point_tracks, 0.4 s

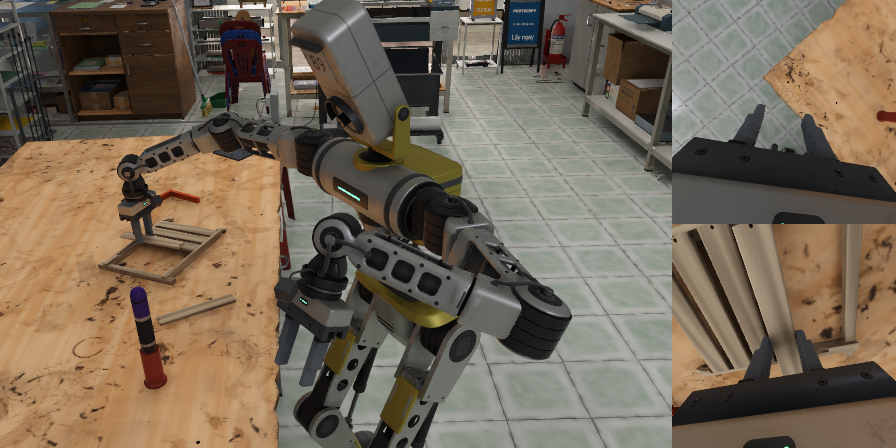R -542 34 1755, 3 88 48, -38 45 -81, 33. L -61 211 917, -30 93 19, -63 -35 69, 52. Base. Camera 1664, -2 -88 -47
0: (135.8, 196.8, 1.698)
1: (149.2, 230.7, 1.777)
2: (137.5, 239.4, 1.734)
10: (318.2, 291.8, 0.894)
11: (280.1, 353.8, 0.942)
12: (308.8, 378.5, 0.892)
base: (0.000, 0.000, 0.000)

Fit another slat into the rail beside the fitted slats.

0: (135.2, 197.7, 1.696)
1: (146.0, 233.9, 1.763)
2: (141.5, 237.4, 1.746)
10: (318.2, 291.8, 0.894)
11: (280.2, 353.9, 0.942)
12: (308.9, 378.6, 0.892)
